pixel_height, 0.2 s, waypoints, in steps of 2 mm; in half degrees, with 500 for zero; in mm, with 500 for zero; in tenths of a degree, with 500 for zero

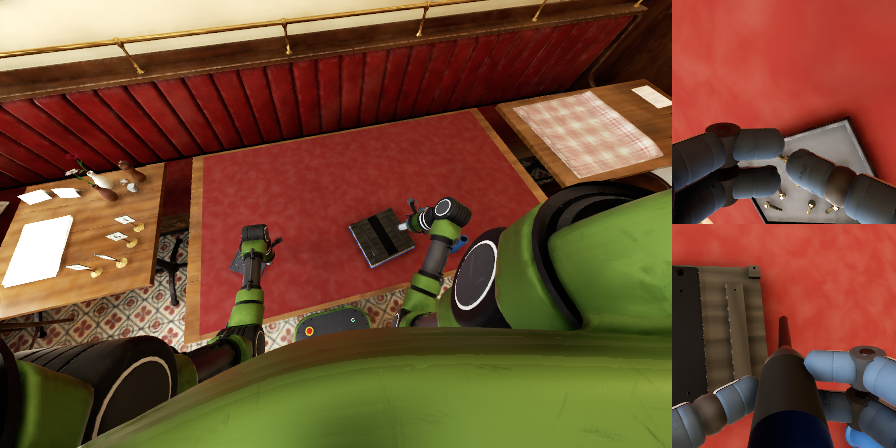R 295 762 404, 13 83 54, 85 -38 37, 19, tips 0 -18 128, 12 19 130, -12 17 129. L -323 924 323, -40 86 31, 52 49 -70, 1, tips 0 10 129, 12 -9 130, -12 -9 130. Base. Camera 1737, 0 90 45, 100 0 0

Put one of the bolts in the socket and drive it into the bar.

R393219484513454489485t500520487i500483492m500485492 L256254405512455497501t500501501i500499500m500499500 B500500500
